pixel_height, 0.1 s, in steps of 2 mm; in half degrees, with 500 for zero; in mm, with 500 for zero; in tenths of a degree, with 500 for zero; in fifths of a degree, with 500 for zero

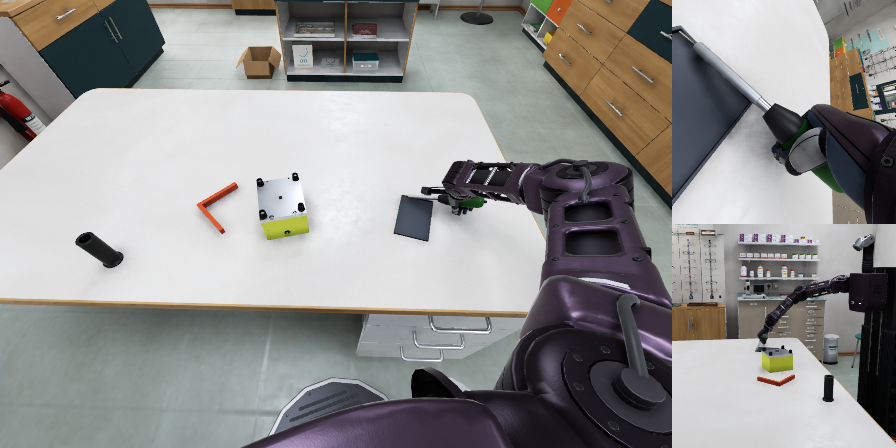R 344 617 494, 22 95 -22, 41 12 91, 0, tips 12 35 101, 18 37 104, 4 32 102, -10 38 102, -24 40 90. Base. Head -18 54. Camera 1397, 0 81 59, 100 0 0

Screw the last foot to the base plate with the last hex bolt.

R454211391487507507500t505530483i496471477m501493495r500501500l500497499 B500500500
